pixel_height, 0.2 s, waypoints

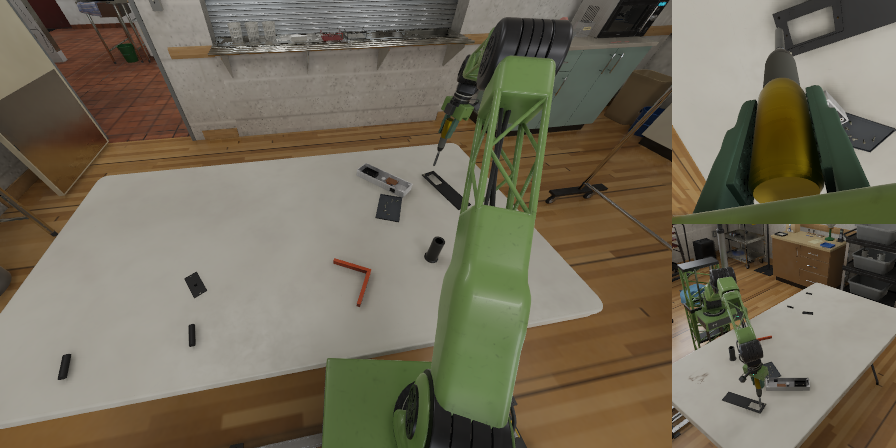R 454 541 990, -14 99 -4, 38 1 -92, 34. Base. Head 2 48. Camera 747, 0 74 67, 100 0 0

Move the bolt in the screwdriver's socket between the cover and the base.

R443134207500500500466 B500500500
